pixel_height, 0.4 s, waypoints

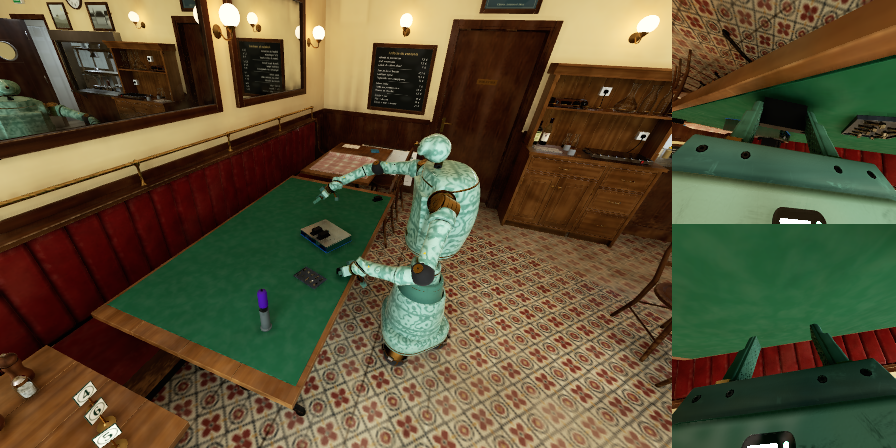R -99 888 1790, -68 71 16, -23 0 -97, 71. L 95 970 1126, -28 71 65, -92 0 -40, 57. Base. Camera 996, 2 52 86, 100 -4 0

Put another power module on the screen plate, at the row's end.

R316199108 L341258108500500500490
